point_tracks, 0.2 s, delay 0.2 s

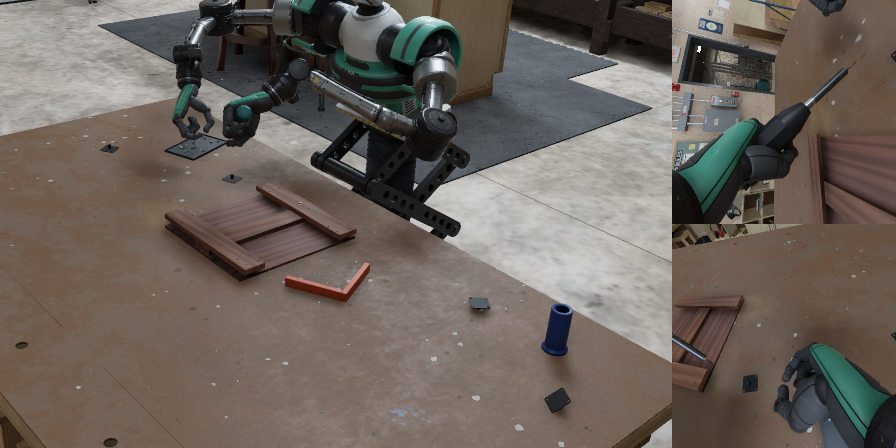R -324 -219 2245, 63 78 5, -72 61 -33, 0, tips 18 37 106, 18 57 108, 6 44 69, -10 41 61, -22 40 56. L -224 -165 1978, -21 96 -18, 98 19 -9, 0, tips 37 -65 102, 20 -35 73, 6 -33 72, -9 -28 69, -21 -27 68. Base. Camera 1714, 5 -88 -47
0: (174.3, 97.5, 2.238)
1: (208.0, 132.9, 2.248)
2: (201.8, 137.5, 2.241)
3: (0.018, 0.037, 0.106)
4: (0.018, 0.057, 0.108)
5: (0.006, 0.044, 0.069)
6: (-0.010, 0.041, 0.061)
7: (-0.022, 0.040, 0.056)
10: (245.3, 96.7, 1.999)
11: (237.3, 148.7, 1.977)
12: (228.5, 147.0, 1.979)
13: (0.037, -0.065, 0.102)
14: (0.020, -0.035, 0.073)
15: (0.006, -0.033, 0.072)
16: (-0.009, -0.028, 0.069)
17: (-0.021, -0.027, 0.068)
base: (0.000, 0.000, 0.000)

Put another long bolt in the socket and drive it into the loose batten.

0: (167.1, 90.2, 2.283)
1: (190.9, 131.3, 2.322)
2: (185.2, 134.6, 2.310)
4: (0.019, 0.057, 0.107)
5: (0.006, 0.044, 0.074)
6: (-0.010, 0.041, 0.064)
7: (-0.022, 0.040, 0.057)
10: (270.9, 98.8, 1.999)
11: (274.8, 143.7, 1.941)
12: (265.6, 144.2, 1.942)
13: (0.033, -0.073, 0.096)
14: (0.021, -0.043, 0.053)
15: (0.005, -0.042, 0.054)
16: (-0.011, -0.041, 0.048)
17: (-0.022, -0.038, 0.046)
